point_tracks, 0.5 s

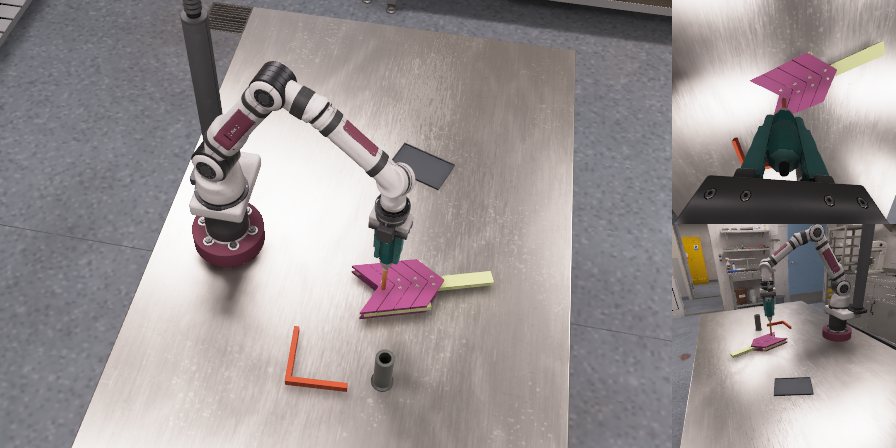R 107 65 1628, -1 60 80, 93 31 -22, 30. Camera 1514, 1 -60 -80
0: (390.0, 219.4, 1.532)
1: (374.9, 250.1, 1.634)
2: (397.2, 257.7, 1.623)

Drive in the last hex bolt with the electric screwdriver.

0: (390.2, 220.9, 1.538)
1: (381.8, 253.6, 1.636)
2: (390.7, 256.7, 1.632)
